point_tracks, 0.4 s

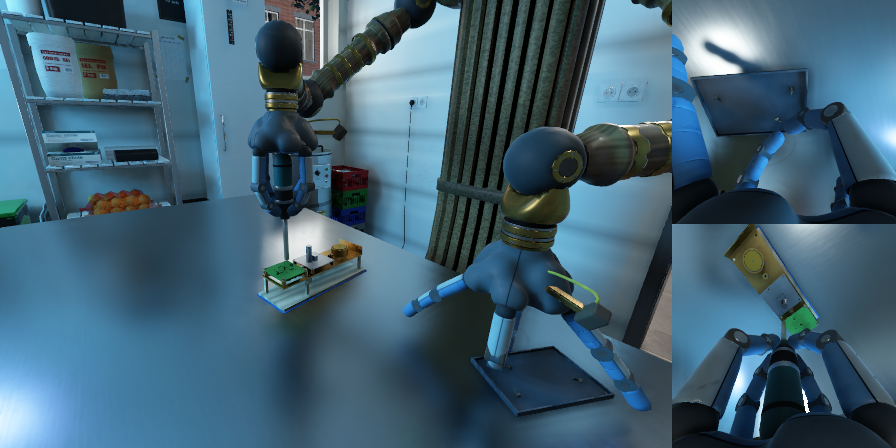R -103 -36 622, -2 95 31, -60 24 -76, 24, tips 0 -21 178, 21 0 178, -1 23 178, -23 -1 178. L 243 195 456, -1 95 31, -62 24 -75, 8, tips 0 14 163, 146 0 157, 0 -13 163, -146 0 157. Base. Camera 345, 1 -95 -32
0: (281.9, 143.5, 0.585)
1: (291.6, 203.0, 0.639)
2: (275.6, 207.2, 0.605)
3: (0.000, -0.021, 0.178)
4: (0.021, 0.000, 0.178)
5: (-0.001, 0.023, 0.178)
6: (-0.023, -0.001, 0.178)
10: (515.2, 282.8, 0.419)
11: (497.5, 360.4, 0.446)
12: (501.5, 349.9, 0.467)
13: (0.000, 0.014, 0.163)
14: (0.146, 0.000, 0.157)
15: (0.000, -0.013, 0.163)
16: (-0.146, 0.000, 0.157)
base: (0.000, 0.000, 0.000)

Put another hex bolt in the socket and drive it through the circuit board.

0: (282.3, 146.9, 0.587)
1: (289.3, 206.5, 0.636)
2: (278.7, 209.4, 0.613)
3: (0.002, 0.007, 0.159)
4: (-0.018, 0.000, 0.149)
5: (-0.001, -0.016, 0.150)
6: (0.016, 0.000, 0.149)
10: (515.0, 283.0, 0.419)
11: (497.3, 360.6, 0.446)
12: (501.4, 350.0, 0.467)
15: (0.000, -0.014, 0.163)
16: (-0.145, 0.000, 0.158)
